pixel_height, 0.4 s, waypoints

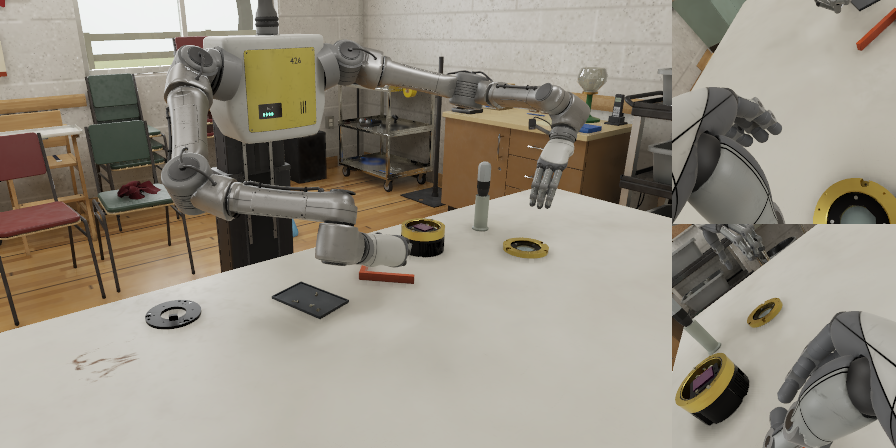R 109 484 1152, 3 43 90, 99 10 -8, 0, tips 18 40 123, 19 62 124, 7 47 80, -11 43 71. L 513 427 1331, -8 100 2, 47 2 88, 104, tips 8 14 130, 25 -118 130, 7 -120 130, -11 -124 125. Base. Camera 583, -1 35 94, 100 2 0

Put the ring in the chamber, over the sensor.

R387246099t500500500i500499500m500500500r500500500 L526233046500529503500t500506497i500496499m500497499r500500499 B500500500
